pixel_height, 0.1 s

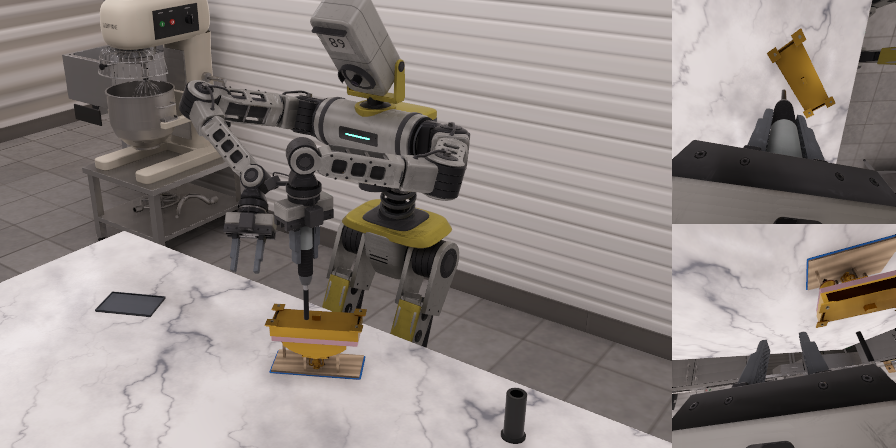R -217 839 1644, -10 74 -66, 99 0 -15, 42. L -74 732 1485, -1 100 0, 81 1 59, 31. Base. Camera 1031, -1 41 91, 100 2 0

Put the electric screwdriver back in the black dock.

R235258191500500500500 L326259298500500499490 B500500500
